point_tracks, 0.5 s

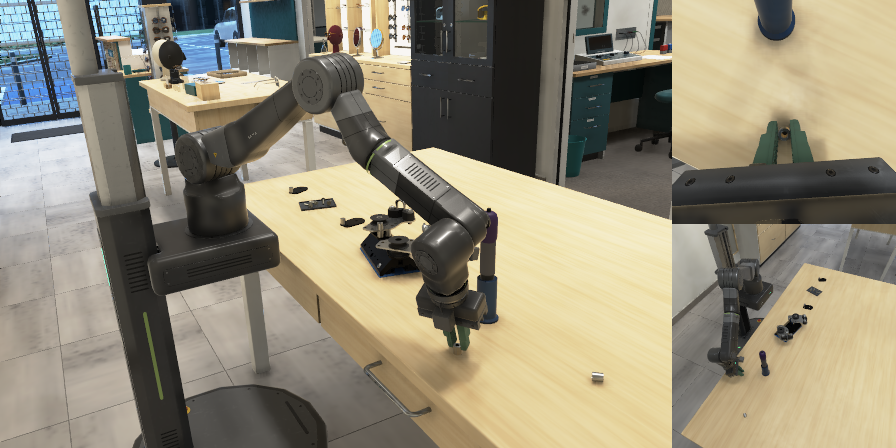R 223 212 1090, 25 76 59, 83 15 -54, 14. Base. Camera 619, -7 -93 -35
0: (448.4, 293.9, 1.019)
1: (448.6, 337.4, 1.099)
2: (466.2, 342.0, 1.081)
base: (0.000, 0.000, 0.000)

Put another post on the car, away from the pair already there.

0: (444.8, 275.4, 1.014)
1: (448.7, 321.4, 1.091)
2: (459.1, 324.0, 1.080)
